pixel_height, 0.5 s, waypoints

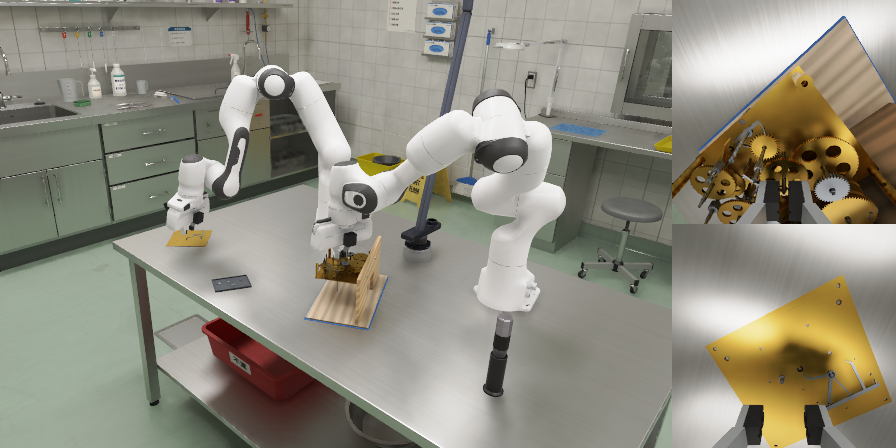R -521 810 1847, -15 99 8, 42 -1 91, 31. L 36 719 1486, -1 100 -1, 83 1 56, 6. Camera 858, 1 39 92, 100 -3 0

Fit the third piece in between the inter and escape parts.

R187228048 L340252140500521500502
